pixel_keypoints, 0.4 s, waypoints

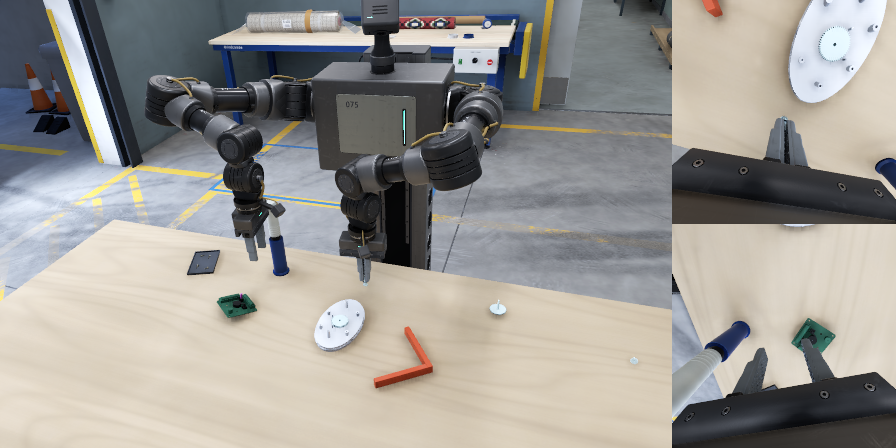R -200 66 1290, 7 85 52, -23 52 -82, 48. L 74 132 1294, 7 85 52, -97 -5 23, 3. Base. Camera 865, -7 -85 -52

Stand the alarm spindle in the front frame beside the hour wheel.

R414476500 L505534465505593467512594467 B500500500
